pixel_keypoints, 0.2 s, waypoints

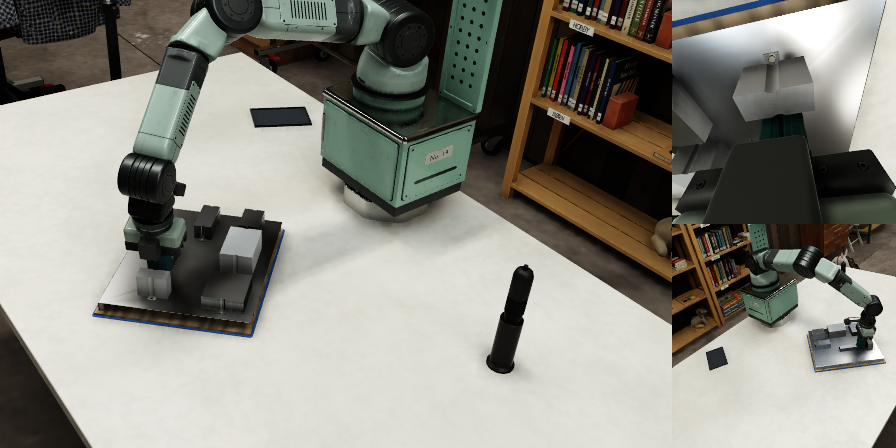R -315 88 1397, -5 72 69, -99 -13 6, 6. Camera 1687, 7 -82 -57

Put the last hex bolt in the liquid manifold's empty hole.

R319500500332572501321570500
